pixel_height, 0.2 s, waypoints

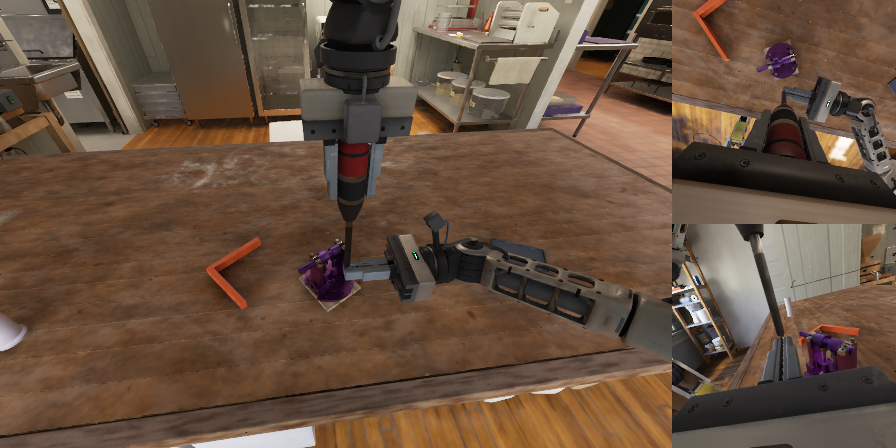R 25 353 293, -99 -2 -12, -12 0 99, 2. L 19 187 292, -1 100 0, 99 1 13, 37. Base. Camera 468, 0 65 76, 100 0 0

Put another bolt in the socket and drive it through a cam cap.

R351269118502499482499 L351186281501509500463 B500500500
